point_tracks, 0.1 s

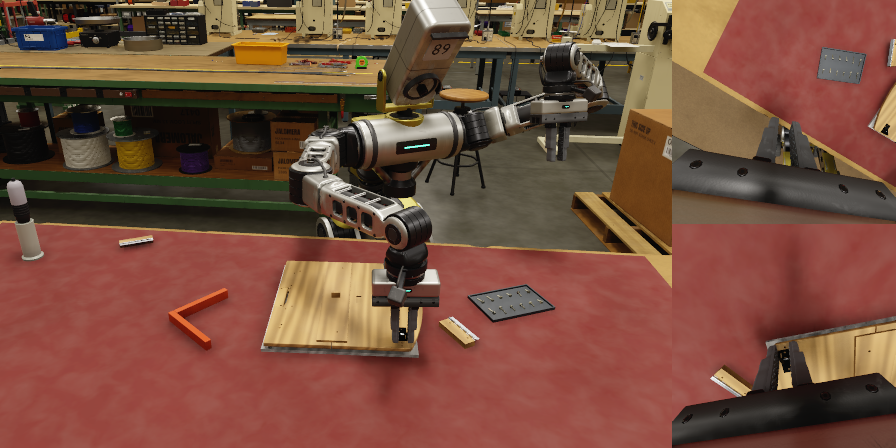R 118 194 960, 2 90 43, -100 0 5, 15. L 490 -152 1211, 4 97 23, -97 9 -21, 16. Base. Camera 628, 0 -91 -42
0: (404.7, 274.6, 0.908)
1: (412.3, 333.4, 0.959)
2: (392.1, 333.2, 0.961)
10: (558.3, 99.4, 1.184)
11: (548.3, 155.3, 1.208)
12: (562.7, 154.2, 1.215)
base: (0.000, 0.000, 0.000)

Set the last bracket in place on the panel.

0: (404.3, 275.7, 0.909)
1: (410.1, 334.3, 0.960)
2: (394.1, 334.2, 0.961)
